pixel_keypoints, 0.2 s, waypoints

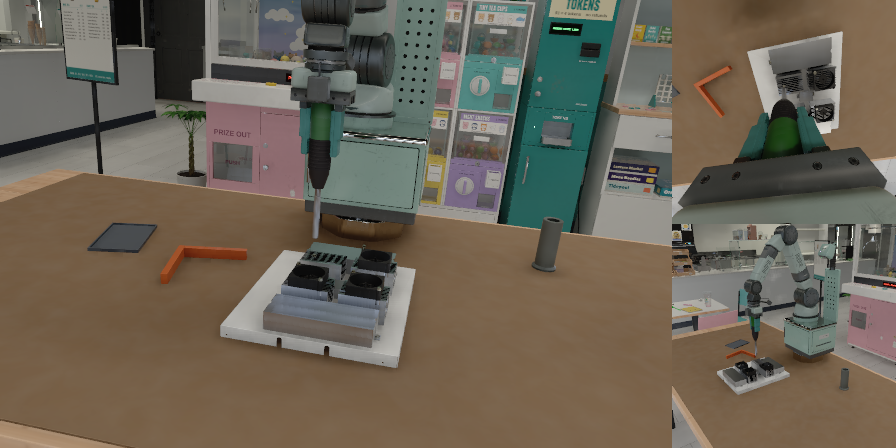R -25 -125 888, -7 94 33, 98 13 -17, 37. Camera 428, 7 -94 -33

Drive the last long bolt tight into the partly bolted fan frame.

R488271499477384496490385503
